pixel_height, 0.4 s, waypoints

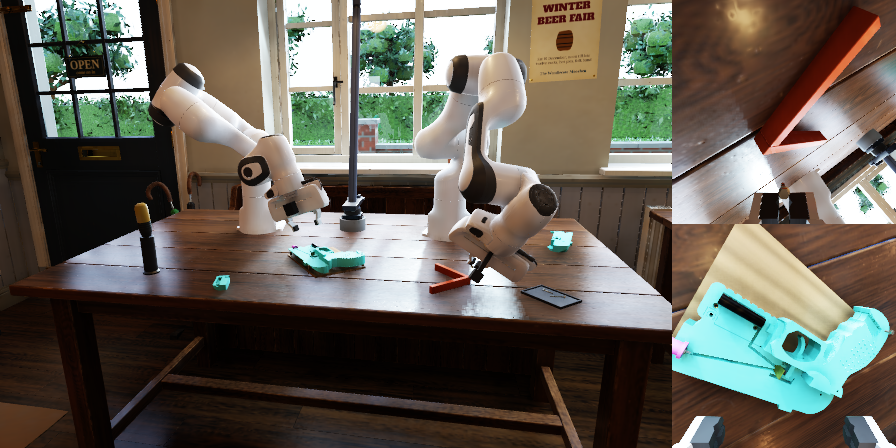R -99 354 1365, 34 94 -10, 81 -34 -47, 74. L 346 404 1123, -28 72 64, -80 -54 26, 6. Camera 474, -1 25 97, 100 2 0

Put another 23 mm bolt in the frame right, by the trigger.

R305223120500500500500 L446257077486539529494
